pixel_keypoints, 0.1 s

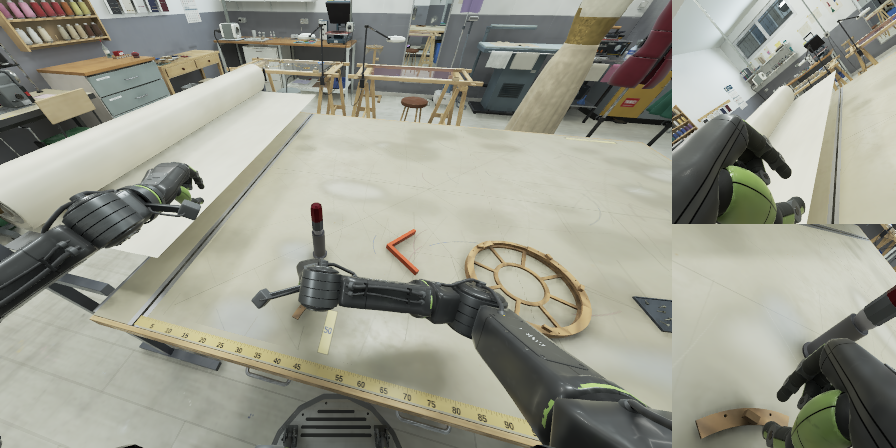R -70 174 584, -1 70 71, -26 -69 68, 11, tips 15 28 125, 15 66 126, 6 44 74, -10 40 66, -22 39 60. L -326 -75 534, -3 17 98, 4 98 -17, 10, tips 15 -29 124, 15 -64 125, 7 -44 74, -10 -40 66, -22 -39 59. Base. Head 0 45. Camera 1364, 0 -71 -71

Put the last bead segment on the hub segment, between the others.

R465561511472610505469590514t500500500i500499500m500500500r500500500l500500500 L327422500363463499364441501t500500500i500499500m500500500r500501500l500500500 B500500500
